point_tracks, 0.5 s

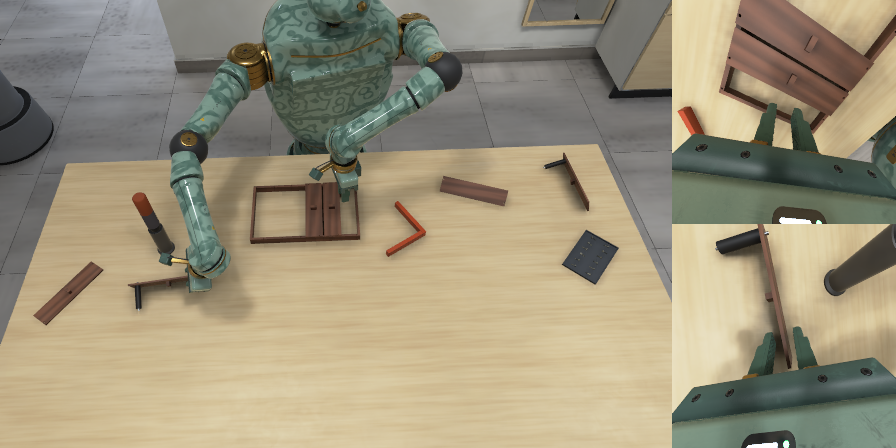R -383 138 1314, -46 29 84, -15 -96 25, 26. L 21 -85 1414, 1 58 82, -29 -78 56, 22. Base. Camera 1190, -1 -58 -82
0: (199.9, 265.5, 1.213)
1: (189.9, 284.2, 1.308)
2: (188.5, 267.0, 1.320)
10: (342.8, 164.2, 1.316)
11: (340.4, 187.4, 1.425)
12: (344.8, 198.4, 1.402)
base: (0.000, 0.000, 0.000)

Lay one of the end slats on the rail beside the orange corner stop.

0: (200.0, 265.4, 1.213)
1: (189.7, 279.3, 1.311)
2: (189.0, 271.8, 1.316)
10: (342.8, 164.1, 1.316)
11: (340.4, 187.4, 1.425)
12: (344.8, 198.3, 1.402)
